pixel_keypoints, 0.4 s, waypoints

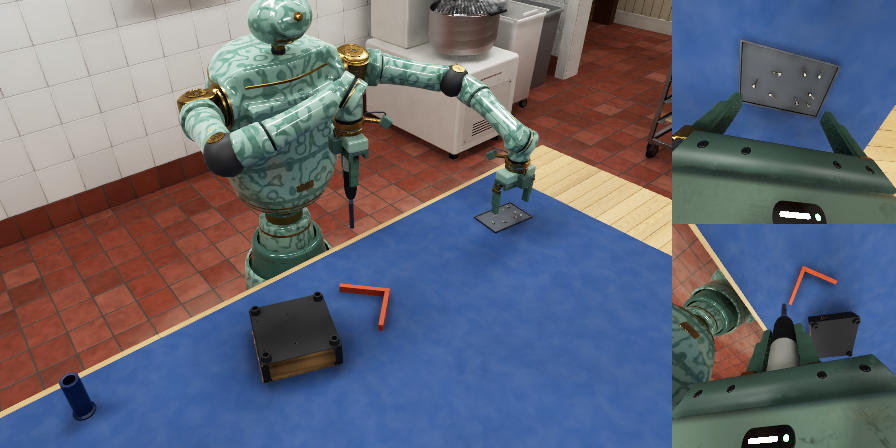R 34 -109 1308, 4 81 58, 36 53 -77, 30. L 518 -61 1657, 4 81 59, 87 -32 38, 110. Base. Camera 1008, -5 -81 -59

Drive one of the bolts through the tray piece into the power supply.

R546344525544410516548416533 L678416500688458500656478500
